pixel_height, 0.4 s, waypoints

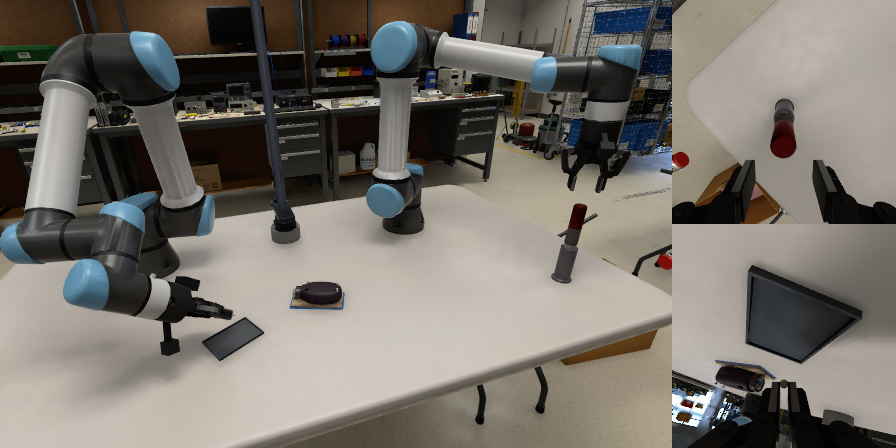R -272 510 644, 52 66 53, -83 27 48, 6. L 594 305 840, 1 100 0, -93 1 37, 48. Camera 581, -2 43 91, 100 4 0

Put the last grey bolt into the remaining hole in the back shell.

R226298100472462478494 L585181276
